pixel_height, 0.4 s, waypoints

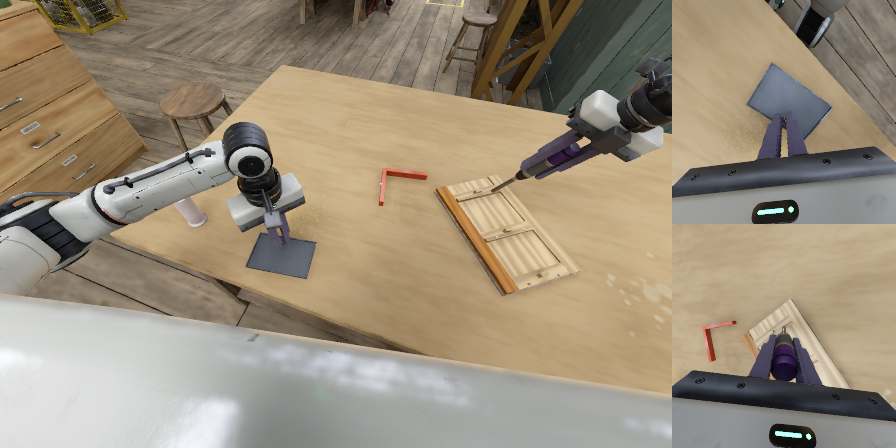R 454 390 408, -19 94 27, 85 29 -44, 29. L -126 489 278, 0 100 1, -85 0 -53, 10. Base. Camera 531, 0 84 55, 100 0 0

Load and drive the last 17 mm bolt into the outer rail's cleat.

R539170141508500506471 L281238041500500500501 B500500500
